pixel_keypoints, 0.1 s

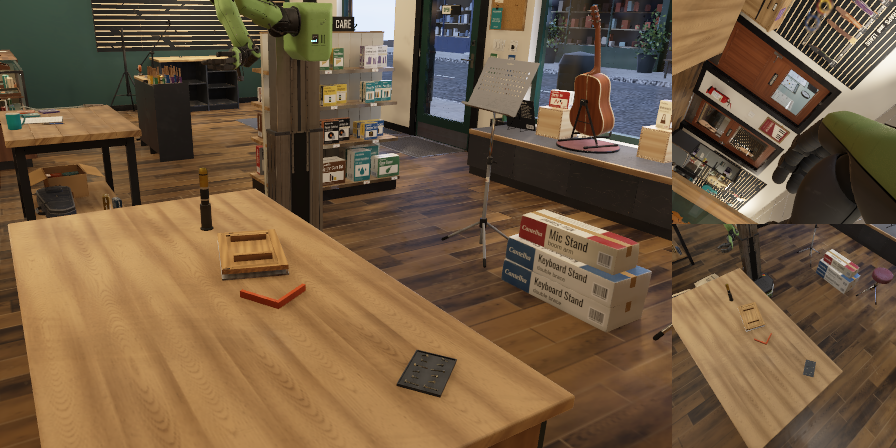R -425 -536 1946, -84 17 -52, 55 29 -79, 34, tips 15 22 125, 24 71 125, 6 71 125, -10 40 66. Base. Camera 750, 1 -94 -34

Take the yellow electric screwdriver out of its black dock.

R406258499370258501377261497t500500500i500500500r500500500 B490500500
